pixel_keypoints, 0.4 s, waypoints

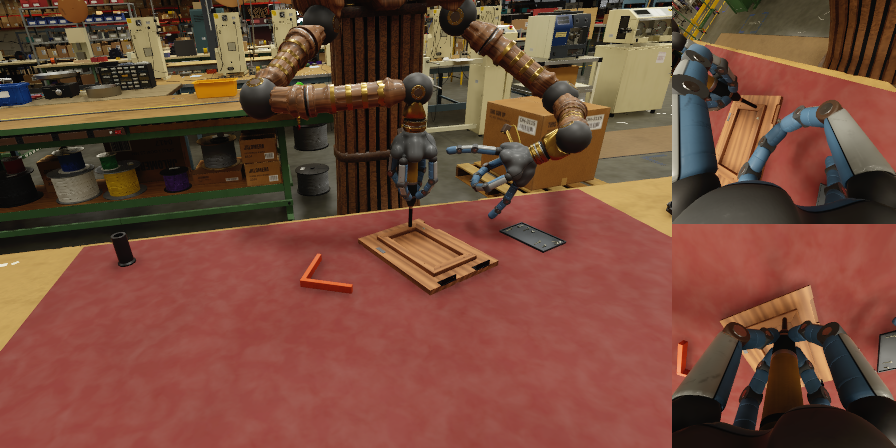R 215 -91 1170, 4 88 47, 81 24 -53, 25, tips 0 -22 178, 24 -2 178, 2 22 177, -21 2 178. L 401 -118 1211, -75 37 55, 29 -56 77, 0, tips 0 7 162, 123 0 174, 0 -7 162, -123 0 173. Base. Camera 589, -5 -89 -44

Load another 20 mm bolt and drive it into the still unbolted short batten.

R574393503568452499577455505t500527483i462500474m498464474r538500473 L673412500t500498499i500500500m500504497r500500500 B500500500
